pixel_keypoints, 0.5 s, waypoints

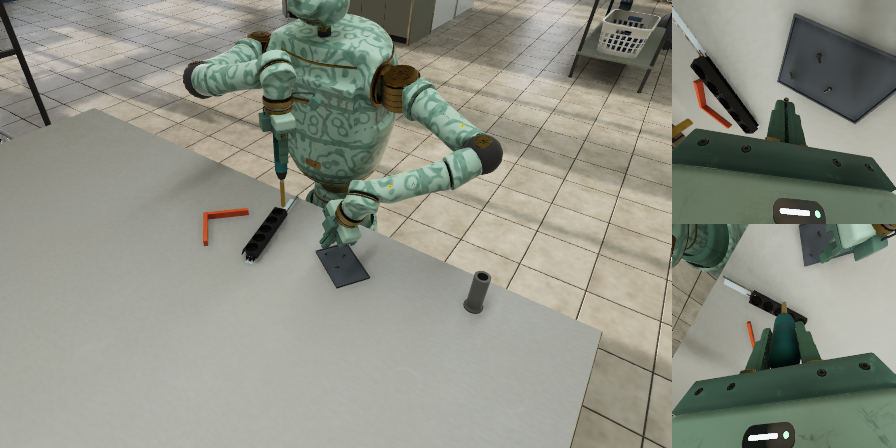R -135 -171 1130, -2 77 63, 38 59 -71, 32. L -27 48 1197, -44 53 73, 39 84 -38, 2. Base. Camera 866, 3 -77 -63

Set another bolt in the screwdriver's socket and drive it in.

R442328500443389497447401503 L507496521479517521475512510
